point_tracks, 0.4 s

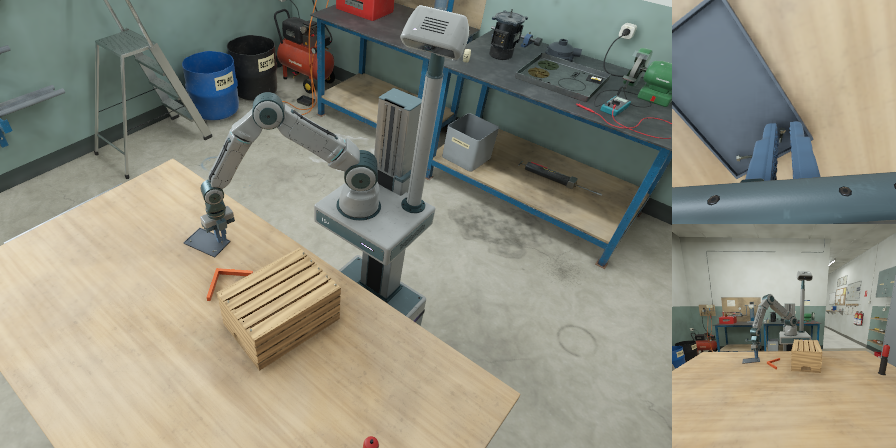R -430 52 1875, -2 73 68, 82 -38 43, 11. Base. Camera 1351, 2 -73 -68
0: (215.7, 213.1, 1.793)
1: (216.5, 238.5, 1.868)
2: (224.1, 235.2, 1.882)
base: (0.000, 0.000, 0.000)

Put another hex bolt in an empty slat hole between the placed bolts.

0: (215.7, 213.7, 1.793)
1: (216.5, 239.1, 1.869)
2: (224.1, 235.9, 1.882)
